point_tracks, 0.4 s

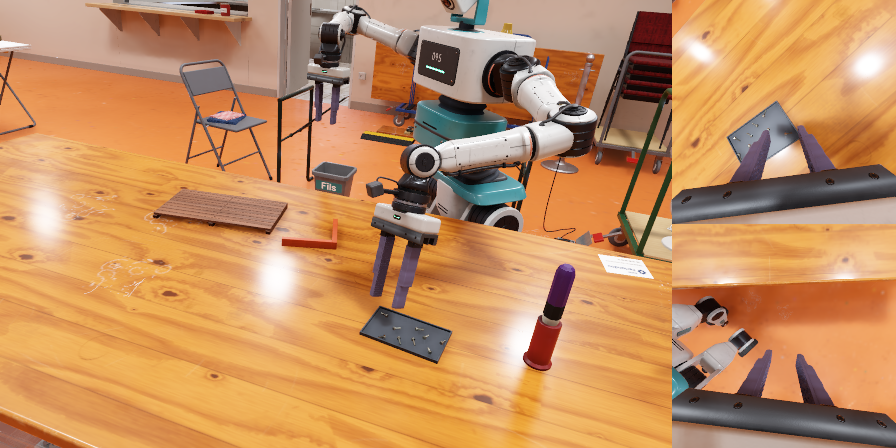R -33 -341 1578, -7 89 44, -86 -28 43, 44. L 98 136 920, -21 97 15, -60 -25 76, 51. Base. Camera 570, 7 -89 -44
0: (327.0, 80.0, 1.525)
1: (333.3, 119.7, 1.564)
2: (316.4, 116.0, 1.592)
10: (401.2, 233.7, 0.902)
11: (374.2, 288.3, 0.947)
12: (399.7, 301.7, 0.893)
base: (0.000, 0.000, 0.000)

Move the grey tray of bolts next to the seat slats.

0: (327.1, 80.0, 1.525)
1: (333.3, 119.7, 1.564)
2: (316.4, 116.0, 1.592)
10: (406.3, 235.0, 0.878)
11: (382.8, 287.1, 0.945)
12: (404.1, 306.6, 0.865)
